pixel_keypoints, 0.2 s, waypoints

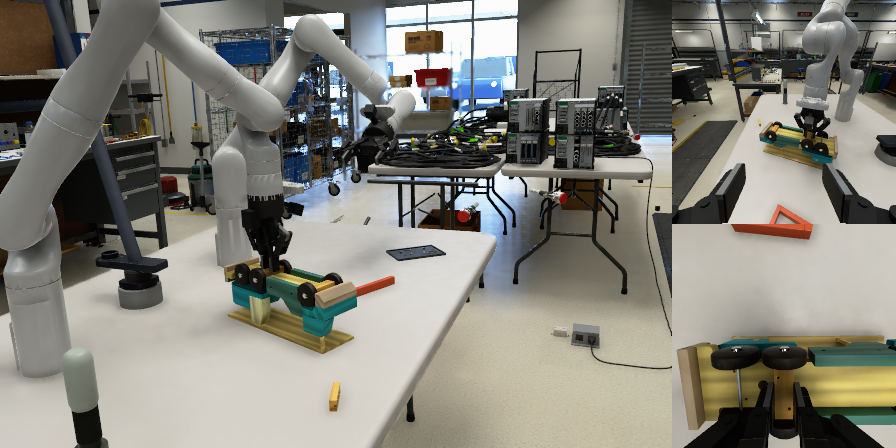R -140 79 1273, 4 97 24, 72 14 -68, 18. L 63 -158 1451, -36 55 -76, -92 -6 40, 77. Camera 509, -4 -97 -24

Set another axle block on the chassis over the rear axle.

R430472500431553495437556505 L540369500507401500544402500
